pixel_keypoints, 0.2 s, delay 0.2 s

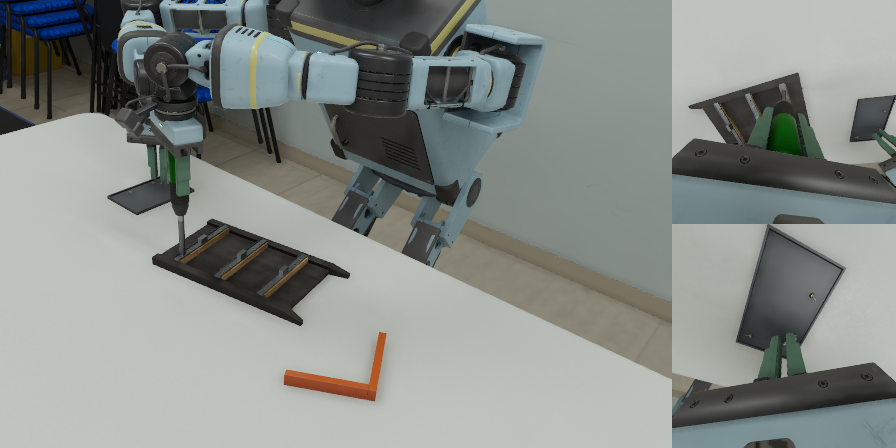R -370 -107 1461, -8 86 50, -100 -9 -1, 9. L -260 -68 1153, -8 86 50, -52 -46 72, 31. Base. Camera 1461, 8 -86 -50

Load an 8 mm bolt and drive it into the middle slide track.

R322352506332432506316430506 L340342503341439493345446512 B500500500
